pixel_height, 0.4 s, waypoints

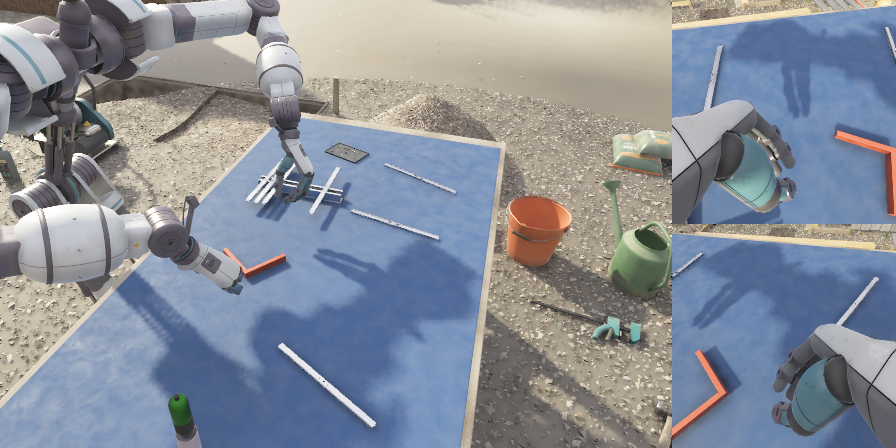R -267 852 932, -17 82 54, 88 38 -30, 12, tips 21 42 153, 34 74 154, 9 74 154. L -145 851 1307, -46 83 -32, -88 -38 30, 12, tips 21 -42 153, 33 -75 155, 9 -74 154. Base. Camera 968, 1 59 81, 100 -2 0

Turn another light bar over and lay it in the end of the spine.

R220277117t501500500i500500500m500500500 L283194117500500500499t500500500i500500500m500500500 B507481500
